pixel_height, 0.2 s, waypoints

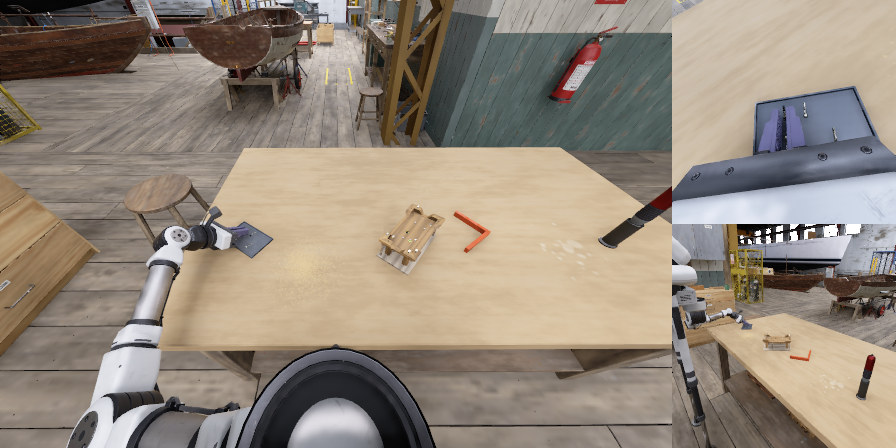R -320 569 517, 42 58 69, 86 0 -52, 8. Base. Head 0 46. Camera 588, 0 72 69, 100 0 0

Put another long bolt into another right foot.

R242230017500500500492
